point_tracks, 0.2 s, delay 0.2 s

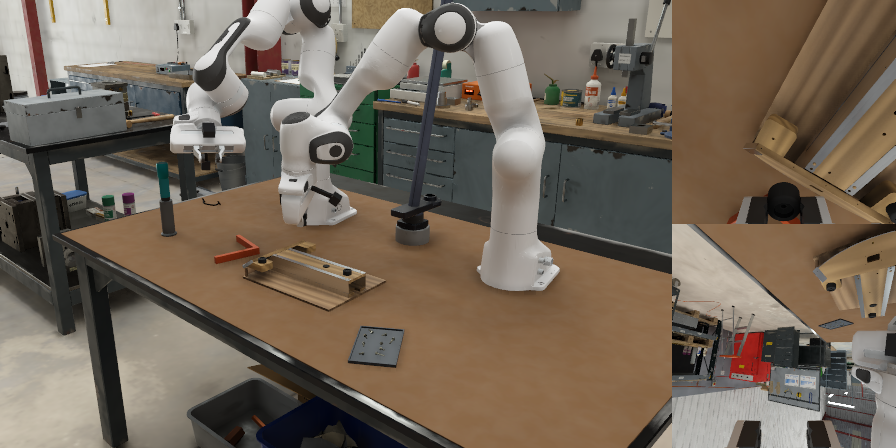R -334 -176 1754, 22 75 -62, 95 -4 30, 30. L -90 -14 1744, 3 87 49, -21 49 -85, 21. Camera 686, -1 -95 -33
0: (204.7, 126.7, 1.828)
1: (199.7, 156.8, 1.746)
2: (218.6, 156.7, 1.761)
10: (298.6, 176.5, 1.685)
11: (299.0, 221.3, 1.727)
12: (303.0, 214.0, 1.761)

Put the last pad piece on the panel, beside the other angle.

0: (191.2, 117.5, 1.877)
1: (179.4, 150.0, 1.808)
2: (197.3, 153.8, 1.827)
10: (303.9, 185.1, 1.740)
11: (303.4, 230.1, 1.765)
12: (307.5, 225.9, 1.796)
